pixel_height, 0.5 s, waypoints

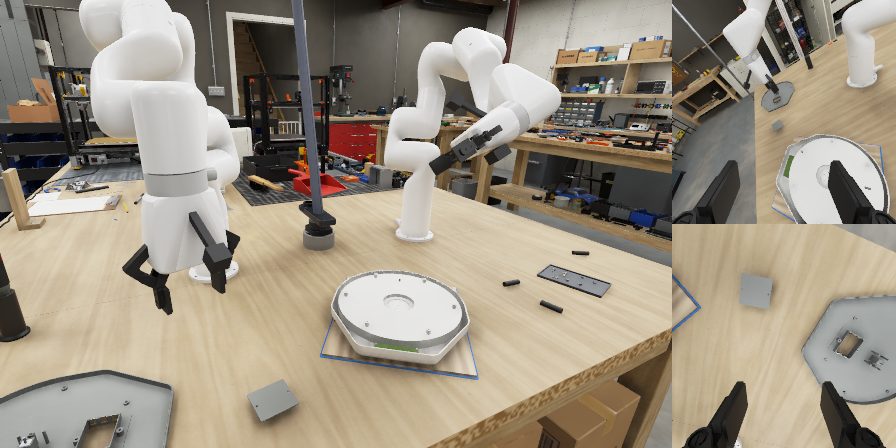R -206 273 463, 0 100 0, -71 0 -71, 72. L 223 119 707, -82 42 -39, -19 45 87, 84. Camera 456, 1 34 94, 100 -2 0

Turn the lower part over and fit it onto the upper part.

R165315156500566501500
